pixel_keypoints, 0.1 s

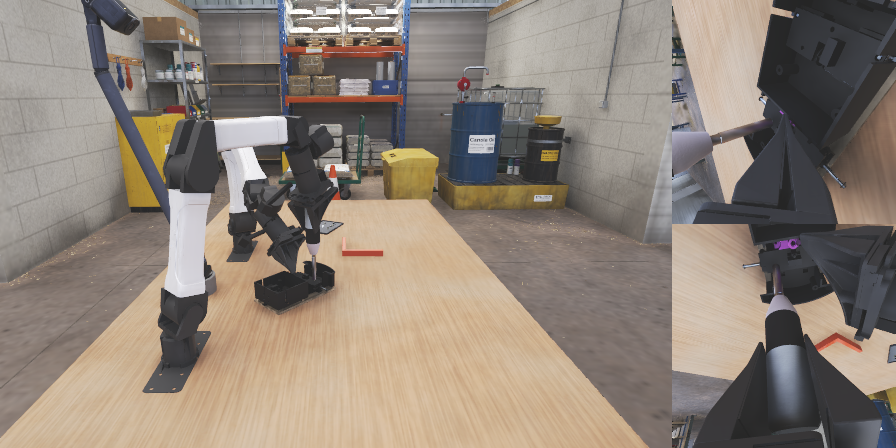R -66 8 1033, 26 79 56, -76 -20 62, 36. L -115 118 1078, 61 75 -26, -50 61 61, 0. Camera 498, -1 -96 -30

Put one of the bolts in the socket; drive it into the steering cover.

R458443500479507503466501497 L429514500453570500456563500
